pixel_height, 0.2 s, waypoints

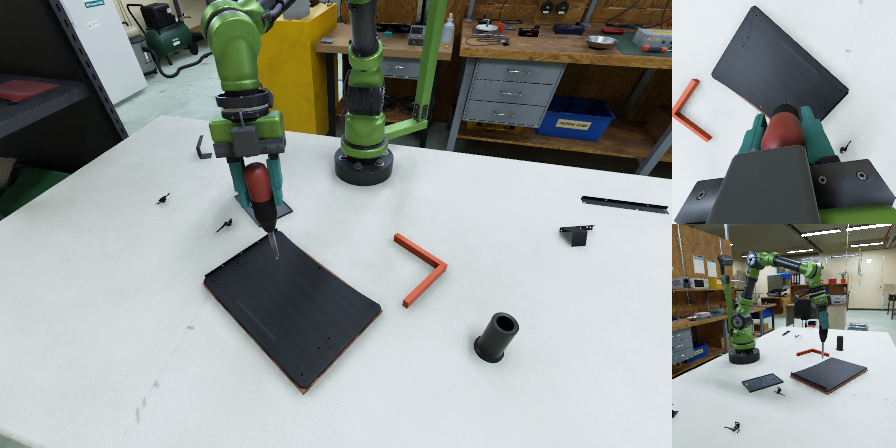R -124 314 397, 3 97 -24, -100 1 -10, 41. Camera 542, -2 69 73, 100 2 0

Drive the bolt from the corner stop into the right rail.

R228200223500516501490
